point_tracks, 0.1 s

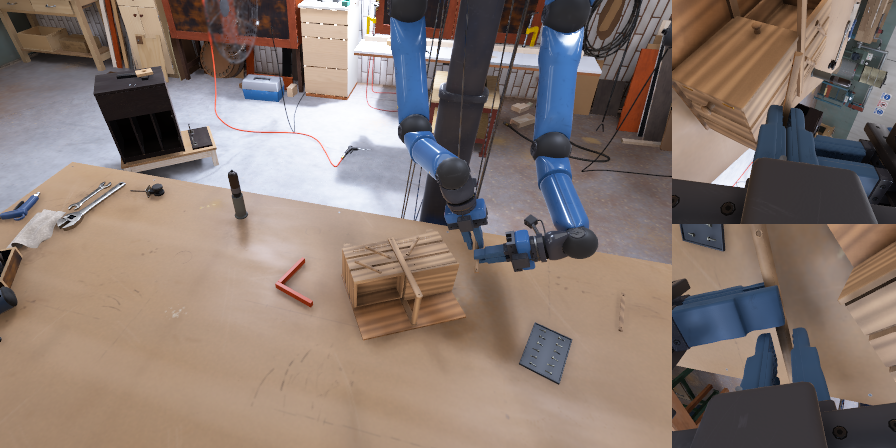R 365 48 1056, 42 75 52, -87 15 47, 16. L 370 83 1037, -87 18 47, -43 -75 -51, 5. Base. Camera 948, -1 -75 -67
0: (462.7, 206.3, 0.994)
1: (481.4, 240.6, 1.048)
2: (467.2, 242.4, 1.065)
10: (529.4, 248.4, 0.981)
11: (477.4, 251.8, 1.031)
12: (479.7, 258.6, 1.044)
base: (0.000, 0.000, 0.000)

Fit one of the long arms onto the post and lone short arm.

0: (463.4, 208.7, 0.999)
1: (481.8, 242.7, 1.052)
2: (468.0, 244.5, 1.069)
10: (529.4, 248.3, 0.981)
11: (477.3, 251.6, 1.031)
12: (479.8, 258.7, 1.044)
